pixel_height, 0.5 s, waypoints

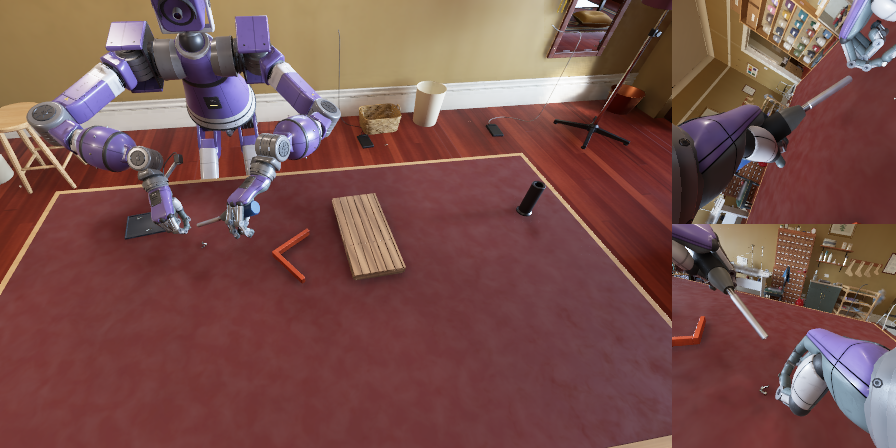R -408 730 653, 42 90 -9, 9 -14 -99, 0, tips 18 41 106, 19 53 107, 7 45 63, -10 43 56. L -213 646 579, 10 85 -51, 65 33 68, 0, tips 19 -66 115, 21 -75 125, 5 -43 122, -13 -61 121. Base. Camera 789, 1 73 68, 100 -2 0

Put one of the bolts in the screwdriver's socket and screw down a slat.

R191229078508524468500t500504497i501496497m500500500r500500500 L247229144500500500500t504472477i501509500m501507497r500500500 B500500500
